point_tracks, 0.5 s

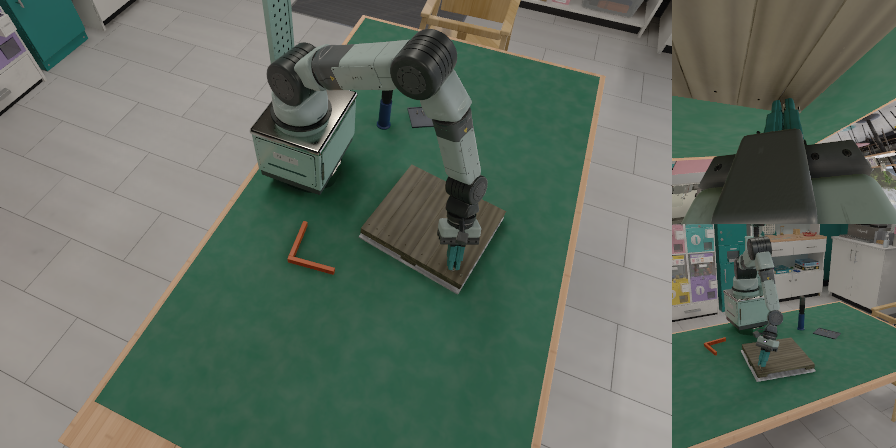R 305 102 1192, 0 86 51, 100 1 -1, 6. Camera 1108, 0 -56 -83
0: (459.0, 222.6, 1.131)
1: (447.5, 262.3, 1.192)
2: (457.5, 262.4, 1.192)

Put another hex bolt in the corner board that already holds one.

0: (459.1, 223.0, 1.132)
1: (448.5, 262.6, 1.194)
2: (456.3, 262.7, 1.194)
